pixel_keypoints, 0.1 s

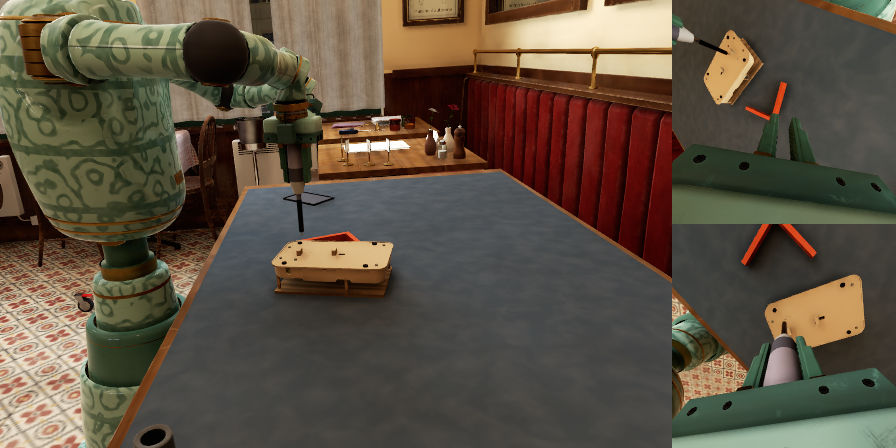R -80 -99 1089, 6 94 34, 95 5 -31, 33. L -87 -174 1385, 5 96 -27, -30 27 92, 16. Base. Camera 465, -6 -95 -31

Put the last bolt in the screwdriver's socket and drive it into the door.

R455342500451429498471429501 L461319511463385525462379524 B500500500
